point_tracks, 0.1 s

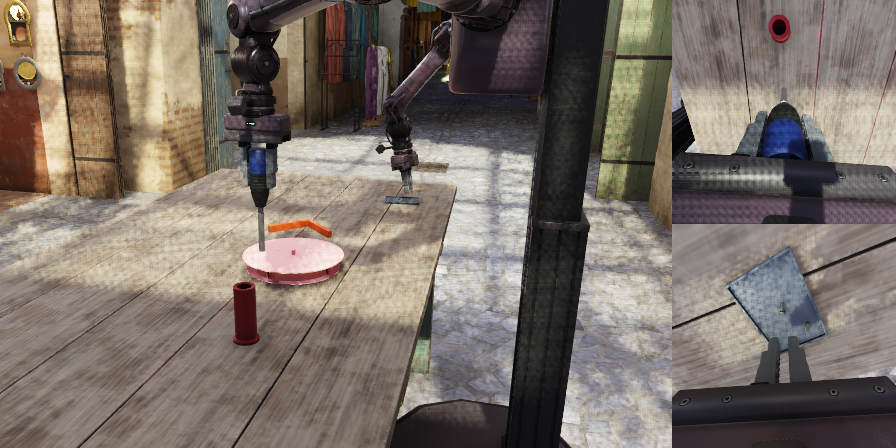R 242 -116 1959, 16 97 19, 51 -25 82, 9. L -141 -80 1078, 0 96 29, -94 -10 32, 37. Base. Camera 1273, 1 -96 -30
0: (402.3, 152.7, 1.937)
1: (405.7, 189.1, 1.947)
2: (409.2, 187.4, 1.971)
10: (256.2, 113.4, 1.043)
11: (244.7, 178.2, 1.087)
12: (272.4, 180.6, 1.069)
base: (0.000, 0.000, 0.000)

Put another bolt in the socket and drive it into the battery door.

0: (405.1, 153.1, 1.959)
1: (408.0, 189.1, 1.969)
2: (412.3, 187.5, 1.991)
10: (256.1, 112.9, 1.042)
11: (253.5, 178.5, 1.081)
12: (263.3, 179.3, 1.074)
